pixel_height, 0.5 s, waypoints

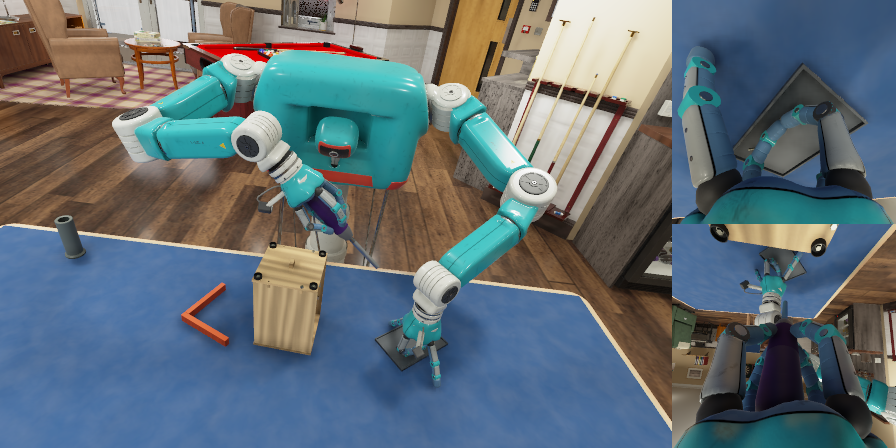R 40 394 601, 71 70 -8, 53 -45 72, 25, tips 0 -20 123, 18 0 123, 0 19 122, -19 0 123. L 250 691 541, 0 100 0, -90 0 -44, 0, tips 0 5 111, 85 0 117, 0 -6 111, -88 0 116. Base. Camera 695, 6 55 83, 99 -11 0

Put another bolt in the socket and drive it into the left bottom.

R335221301500500500485t500519490i471497482m499473483r530500482 L420338044506476523500t500496498i495500503m500506497r500500500 B500500500
